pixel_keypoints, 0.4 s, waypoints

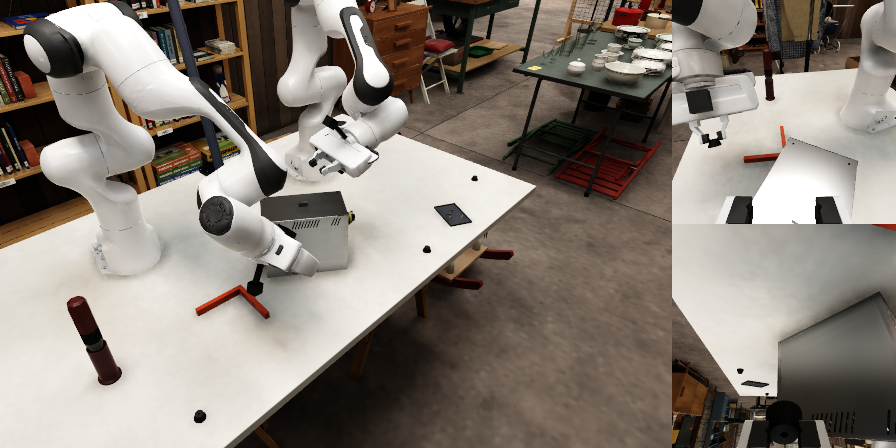R -106 77 1035, 37 33 87, -81 -35 48, 17. L -42 -147 1144, -78 56 -28, -58 -47 66, 38. Camera 847, 0 -81 -58

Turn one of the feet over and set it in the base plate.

R427483529467489523458482521 L522374520483391487499402492
